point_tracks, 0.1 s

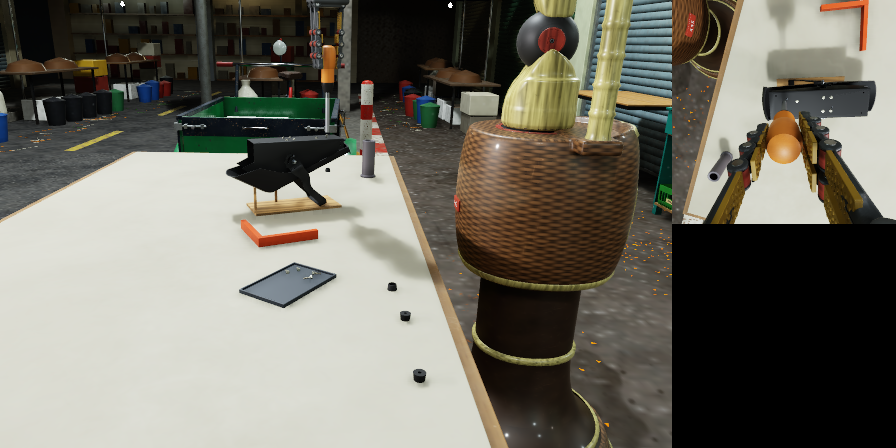R -19 -391 1314, -1 95 31, -93 11 -36, 36. Base. Camera 400, 1 -95 -31
0: (326.9, 4.6, 1.276)
1: (337.7, 58.6, 1.324)
2: (315.8, 58.8, 1.304)
base: (0.000, 0.000, 0.000)

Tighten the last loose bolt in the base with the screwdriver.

0: (326.6, 6.8, 1.278)
1: (334.3, 60.7, 1.323)
2: (318.8, 60.8, 1.309)
